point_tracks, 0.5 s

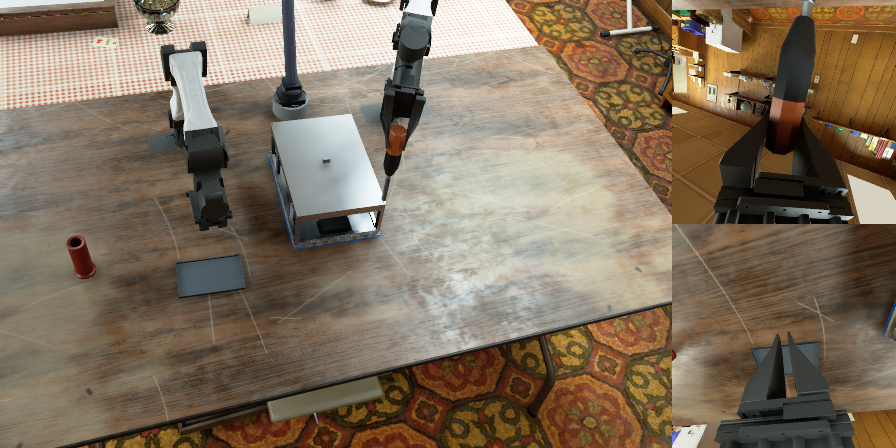R -295 -25 1564, -10 62 78, 95 -17 25, 11. L 126 -168 1429, -16 93 -34, 99 16 -2, 34. Camera 2071, 9 -62 -78
0: (203.4, 176.7, 1.470)
1: (199.5, 213.0, 1.560)
2: (212.9, 210.8, 1.568)
10: (402.1, 93.3, 1.470)
11: (407.6, 144.8, 1.429)
12: (382.2, 140.7, 1.430)

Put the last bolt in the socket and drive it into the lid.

0: (203.4, 176.6, 1.470)
1: (199.5, 212.9, 1.560)
2: (212.9, 210.8, 1.568)
10: (402.7, 93.4, 1.471)
11: (405.8, 144.5, 1.430)
12: (385.3, 141.2, 1.430)
